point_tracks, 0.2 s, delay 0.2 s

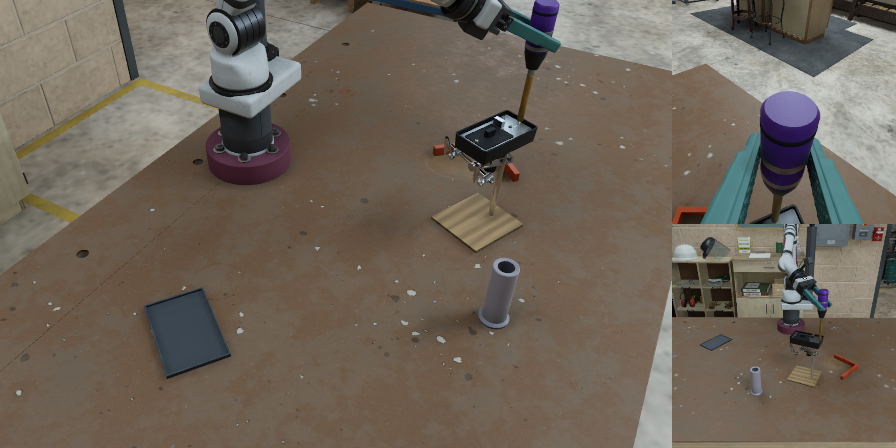R 316 -283 966, 87 24 43, 18 66 -73, 37. Camera 767, 1 -75 -66
0: (482.6, 5.3, 0.914)
1: (535.7, 28.1, 0.987)
2: (551.5, 44.6, 0.945)

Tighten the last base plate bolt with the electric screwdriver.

0: (482.7, 5.9, 0.915)
1: (536.9, 30.0, 0.984)
2: (550.0, 43.8, 0.950)
